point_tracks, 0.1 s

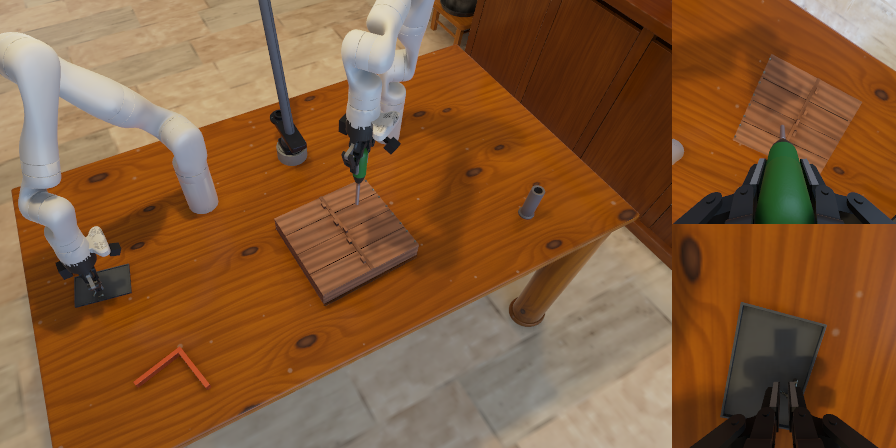R -643 159 1304, -4 62 78, 54 68 -51, 8. L 57 -155 1205, -2 59 81, -55 67 -50, 37. Camera 1966, 1 -58 -82
0: (78.0, 256.9, 1.210)
1: (93.2, 278.3, 1.311)
2: (96.2, 286.2, 1.296)
10: (361.2, 123.7, 1.108)
11: (352.1, 167.4, 1.190)
12: (364.1, 153.5, 1.219)

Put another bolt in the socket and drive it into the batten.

0: (77.2, 258.9, 1.215)
1: (95.3, 281.6, 1.315)
2: (98.9, 290.1, 1.296)
10: (361.3, 123.3, 1.107)
11: (356.1, 162.5, 1.199)
12: (360.3, 157.7, 1.209)
